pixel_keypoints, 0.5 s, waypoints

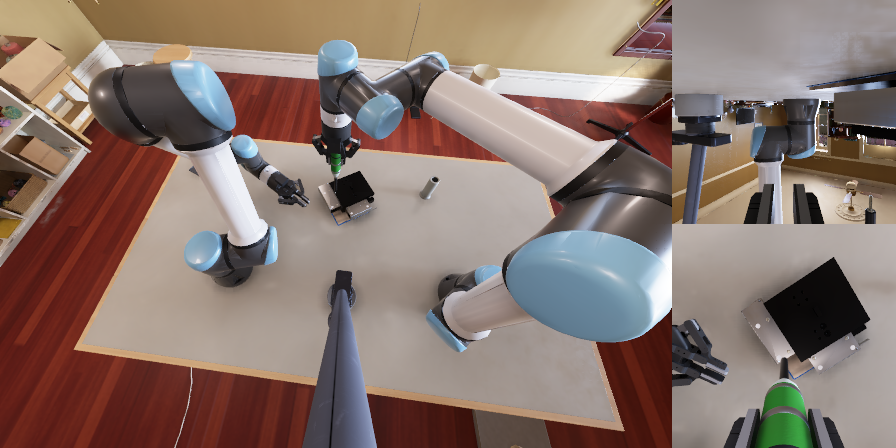R 0 -199 677, -1 39 92, 99 11 -4, 31. L -130 -91 873, 79 59 -13, 60 -73 33, 12. Camera 842, 0 -42 -91

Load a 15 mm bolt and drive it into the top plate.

R527365578520406565525407567 L427424501451450511448456524
